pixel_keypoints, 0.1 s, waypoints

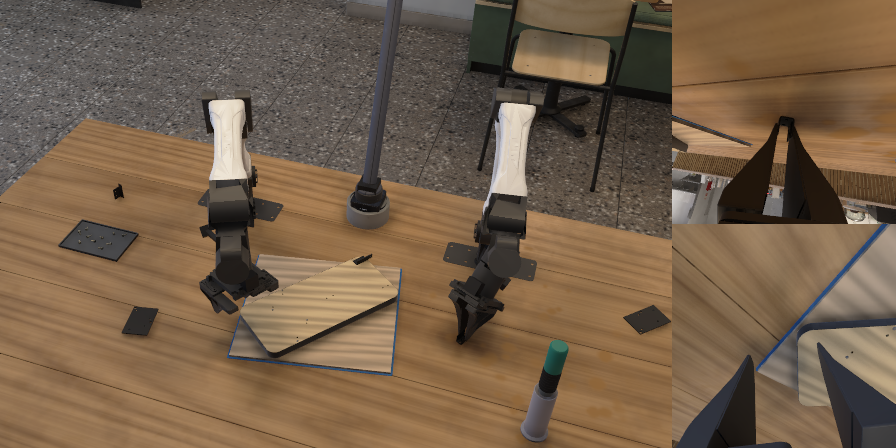R -208 149 1504, 4 82 58, 76 -40 52, 63. L 255 214 1511, -47 87 15, 70 47 -54, 13. Camera 1150, 1 -77 -64

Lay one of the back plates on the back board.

R352544504339626508380609497 L658582499632665501623656498
